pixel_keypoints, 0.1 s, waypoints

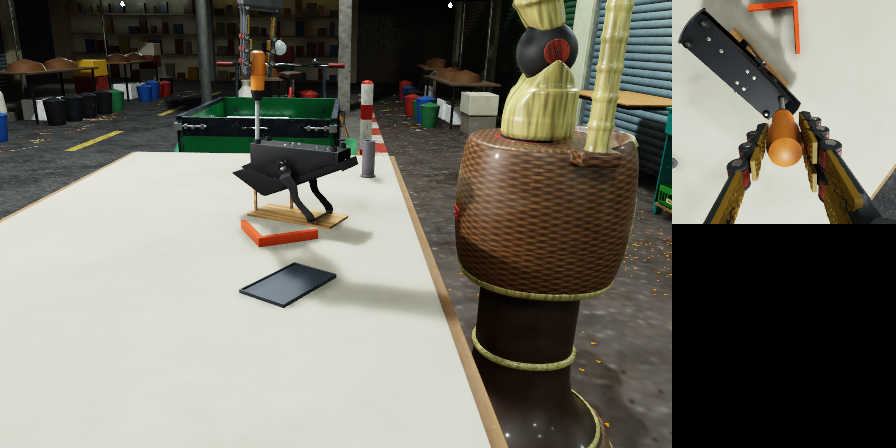R -175 -351 1230, -10 93 35, -92 5 -38, 36. Base. Camera 400, 1 -95 -31

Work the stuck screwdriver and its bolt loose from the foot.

R428199507435283503418283508 B500499500
